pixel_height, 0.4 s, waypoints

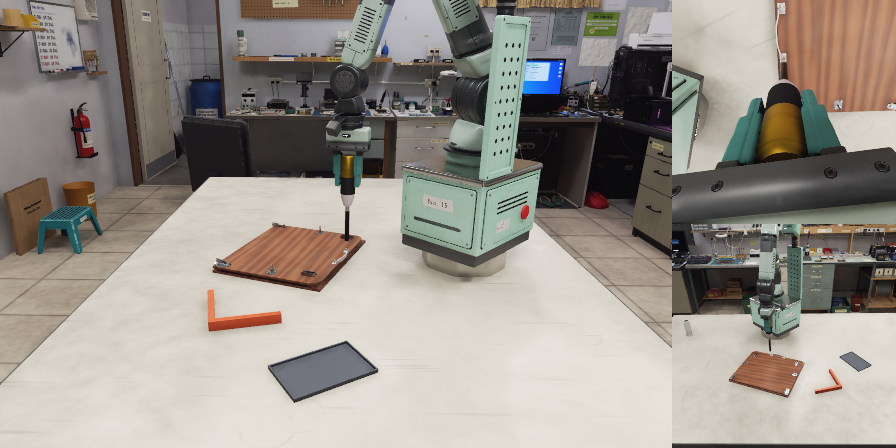R 30 294 1153, 0 100 -1, -98 0 22, 34. Camera 487, 0 33 94, 100 -1 0

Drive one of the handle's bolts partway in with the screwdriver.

R347186178500500500466
